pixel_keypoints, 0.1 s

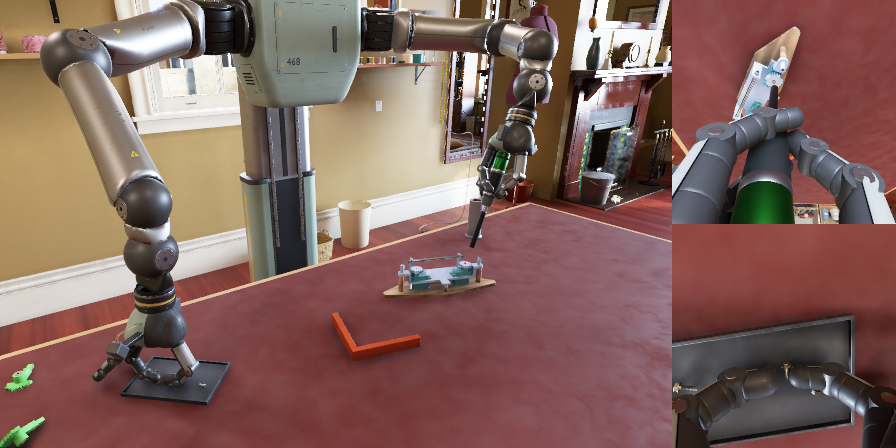R -290 266 723, -5 95 30, -97 -11 19, 7, tips 0 -13 126, 23 102 130, 0 11 129, -23 102 129. L 353 -75 956, -30 95 10, 55 25 -80, 22, tips 0 10 145, 23 5 140, 0 -30 149, -23 2 142. Base. Camera 1256, -2 -94 -35

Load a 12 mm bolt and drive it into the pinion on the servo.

R321645504331740506320737504t500505499i500494505m500490495r500494505 L676370499663450505653446493t500477488i500499500m500539485r500501499 B500500500
